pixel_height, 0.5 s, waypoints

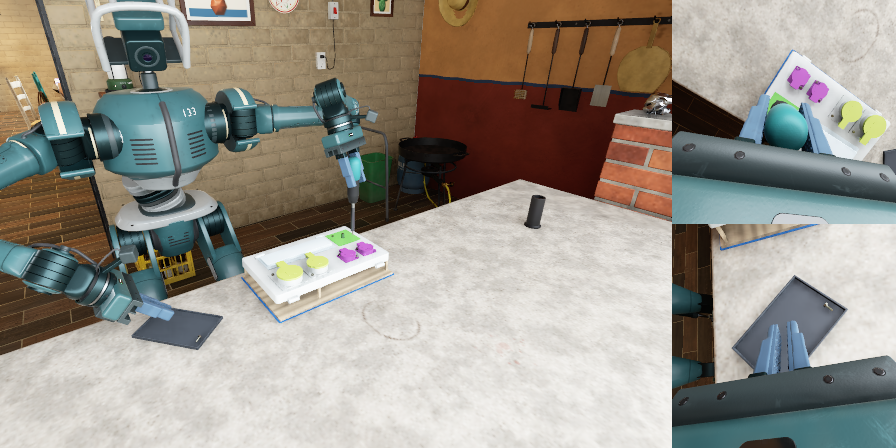R -343 480 611, 57 72 41, 59 0 -81, 9. L 45 309 894, 29 94 -20, -56 0 -83, 34. Base. Camera 530, 0 43 90, 100 1 0

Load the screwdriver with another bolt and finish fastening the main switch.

R164310050500500500501 L355183210500501501466 B500500500
